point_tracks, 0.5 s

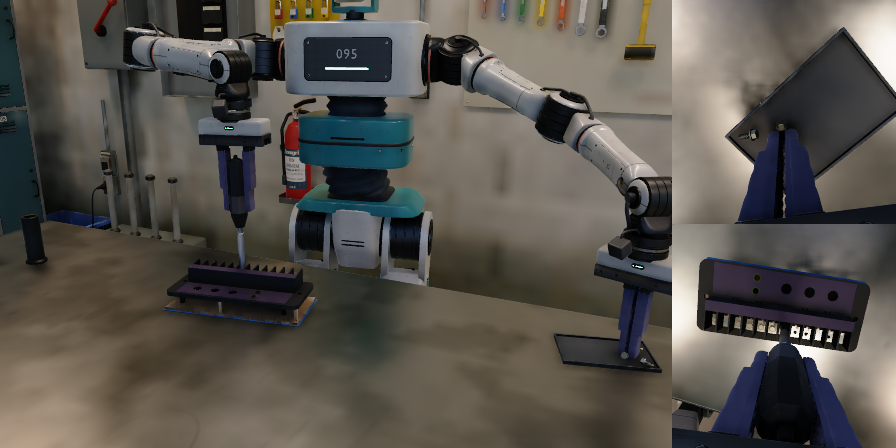R -190 -39 1138, 1 95 30, -97 -6 25, 33. L 484 206 958, 0 96 30, -71 -21 68, 4. Base. Camera 495, 0 -96 -29
0: (234.6, 142.1, 1.102)
1: (251.0, 203.7, 1.132)
2: (226.1, 202.2, 1.145)
10: (639.3, 280.1, 0.922)
11: (620.6, 344.8, 0.966)
12: (635.6, 349.9, 0.950)
base: (0.000, 0.000, 0.000)

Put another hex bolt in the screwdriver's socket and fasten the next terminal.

0: (236.5, 142.8, 1.104)
1: (244.5, 203.9, 1.137)
2: (235.1, 203.3, 1.142)
10: (639.2, 280.1, 0.922)
11: (621.7, 345.2, 0.965)
12: (634.4, 349.5, 0.951)
